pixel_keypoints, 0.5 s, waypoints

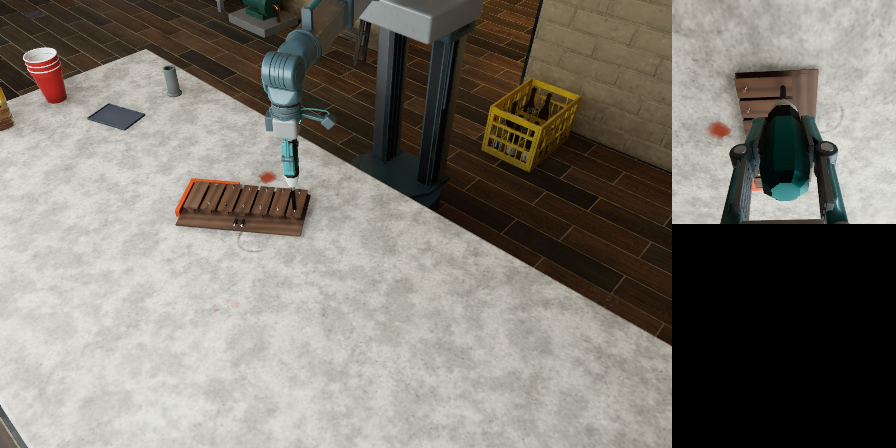R -103 -139 1278, 1 74 67, -13 66 -74, 33. Base. Camera 936, 0 -73 -68

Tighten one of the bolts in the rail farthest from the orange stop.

R451339499456401494453414505
